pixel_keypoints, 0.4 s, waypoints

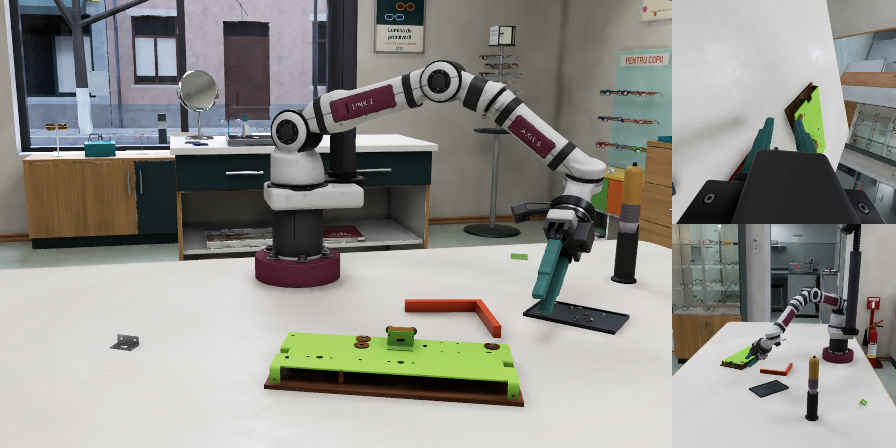R 303 109 1009, -42 78 -47, -44 -63 -64, 29. Camera 385, 1 -98 -20

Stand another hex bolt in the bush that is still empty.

R737500505729615514705594530
